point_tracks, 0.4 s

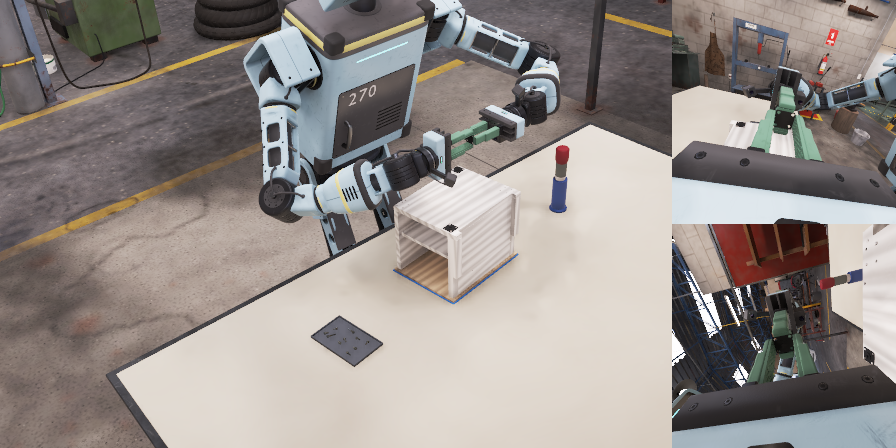R 316 -203 1867, 80 -41 44, 10 81 58, 26. L 331 -211 1875, -81 40 -43, -58 -43 69, 26. Base. Camera 1272, -10 -81 -57
0: (428.9, 157.3, 1.814)
1: (466.1, 130.4, 1.854)
2: (466.1, 147.0, 1.880)
10: (507.0, 118.8, 1.927)
11: (465.2, 132.6, 1.891)
12: (478.5, 139.1, 1.859)
base: (0.000, 0.000, 0.000)

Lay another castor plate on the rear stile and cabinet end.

0: (428.9, 157.5, 1.814)
1: (466.1, 131.6, 1.855)
2: (466.1, 146.4, 1.879)
10: (507.0, 118.4, 1.927)
11: (463.2, 131.2, 1.895)
12: (480.6, 139.8, 1.854)
